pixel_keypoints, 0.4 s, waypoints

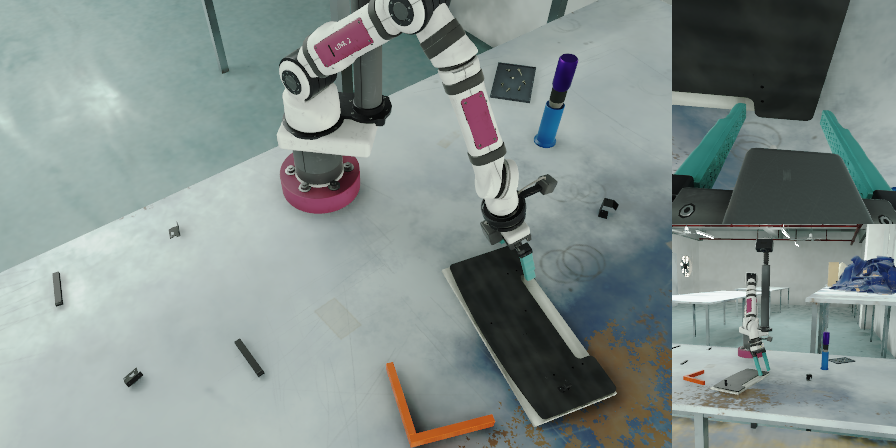R 330 57 1018, 37 52 77, -33 -70 63, 80. Camera 857, -6 -65 -76

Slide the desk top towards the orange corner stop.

R668497505691578504663518504
